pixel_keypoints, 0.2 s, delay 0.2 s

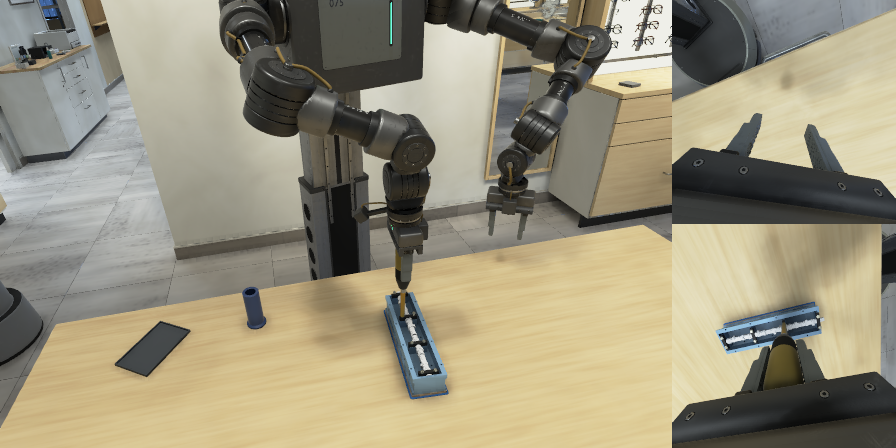R 142 96 913, 6 86 51, -11 -50 86, 34. L 449 22 1146, 7 86 50, 92 14 -37, 60. Base. Camera 744, -7 -86 -51

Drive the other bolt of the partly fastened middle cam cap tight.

R567492501569575505564557496 L673450500 B500500500
